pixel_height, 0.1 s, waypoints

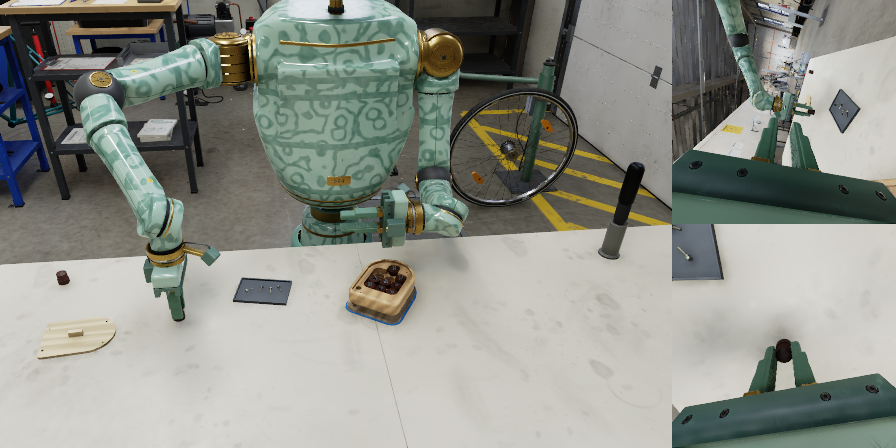R -309 716 832, 0 100 0, 11 0 -99, 20. L 23 588 951, -99 0 -11, 0 100 0, 18. Camera 756, 0 53 85, 100 0 0

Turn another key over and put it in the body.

R182298059500500500494 L345221167500500500500
